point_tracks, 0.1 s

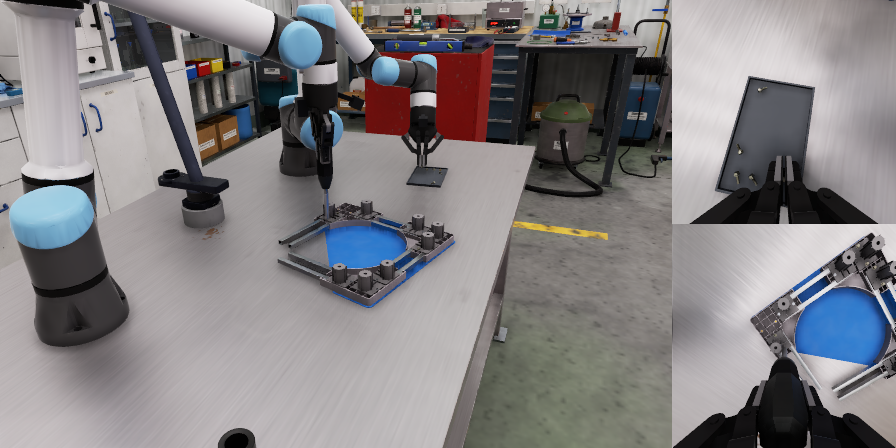R -30 -165 1121, 3 90 43, 26 41 -87, 34. L 255 -192 1488, -1 100 5, -99 -2 15, 2. Camera 1283, -4 -90 -43
0: (319.2, 94.8, 1.069)
1: (319.0, 145.9, 1.145)
2: (324.6, 152.7, 1.098)
10: (421.9, 117.3, 1.481)
11: (417.3, 158.2, 1.489)
12: (424.8, 158.2, 1.486)

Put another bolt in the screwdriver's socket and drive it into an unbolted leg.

0: (319.5, 94.6, 1.066)
1: (317.0, 146.6, 1.136)
2: (327.0, 151.6, 1.101)
10: (421.9, 117.2, 1.481)
11: (417.6, 158.2, 1.489)
12: (424.5, 158.1, 1.486)
